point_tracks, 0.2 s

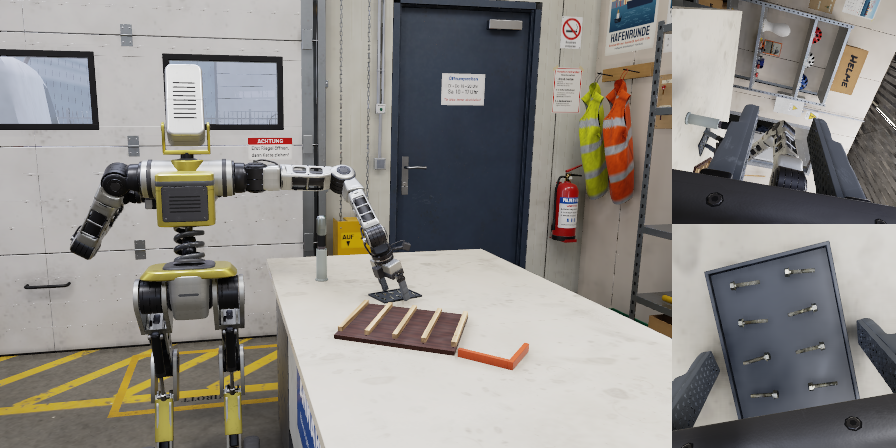R 194 221 1760, 33 88 34, 49 15 -86, 110. L -629 -119 2133, 98 -3 18, 0 -98 -17, 40. Base. Camera 1301, 0 -98 -17
0: (383.4, 259.2, 1.719)
1: (383.1, 285.7, 1.816)
2: (406.3, 296.0, 1.704)
10: (144.4, 193.6, 2.111)
11: (175.7, 185.4, 2.128)
12: (176.5, 200.4, 2.139)
base: (0.000, 0.000, 0.000)

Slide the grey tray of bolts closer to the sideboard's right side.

0: (383.4, 259.6, 1.719)
1: (383.1, 286.1, 1.816)
2: (406.3, 296.5, 1.704)
10: (144.4, 193.6, 2.111)
11: (175.7, 185.4, 2.128)
12: (176.5, 200.5, 2.139)
